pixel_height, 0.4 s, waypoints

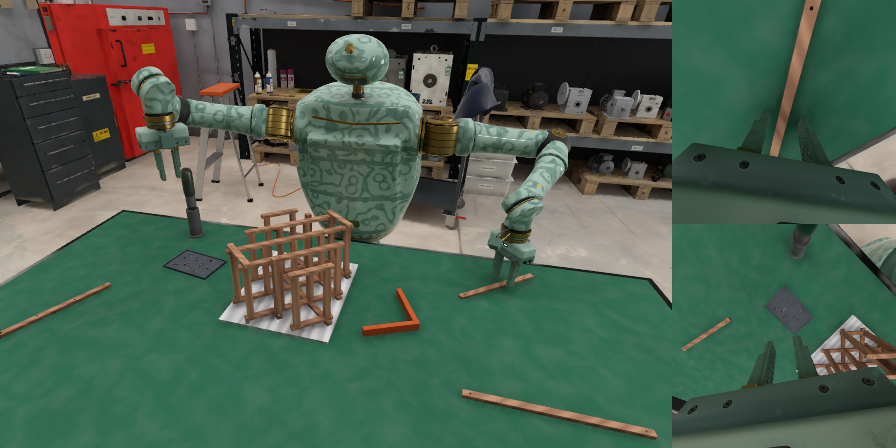R -415 356 930, 0 100 0, 82 0 57, 25. L 456 599 846, 0 100 0, -39 0 92, 39. Base. Camera 628, 1 47 88, 100 -2 0

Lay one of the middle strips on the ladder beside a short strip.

R169173272 L501281015500500500495
